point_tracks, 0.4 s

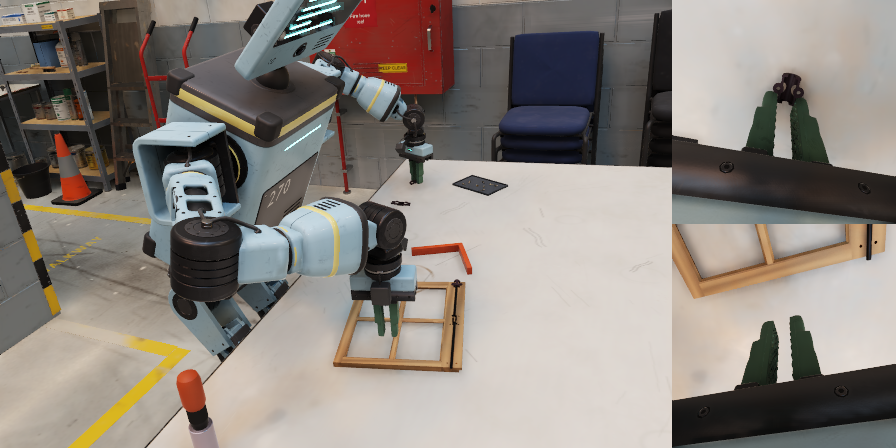R 95 189 1098, 11 90 42, 97 -1 -24, 13. L 266 -148 1980, 11 90 42, -61 -27 75, 15. Base. Camera 755, -11 -90 -42
0: (381.8, 269.9, 1.048)
1: (378.2, 326.9, 1.102)
2: (396.1, 327.5, 1.094)
10: (414.1, 142.8, 1.930)
11: (412.4, 176.8, 1.993)
12: (419.9, 179.0, 1.967)
base: (0.000, 0.000, 0.000)

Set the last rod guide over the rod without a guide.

0: (381.8, 269.8, 1.048)
1: (378.2, 326.7, 1.102)
2: (396.1, 327.4, 1.094)
10: (414.1, 142.0, 1.928)
11: (412.8, 176.2, 1.989)
12: (419.3, 178.2, 1.967)
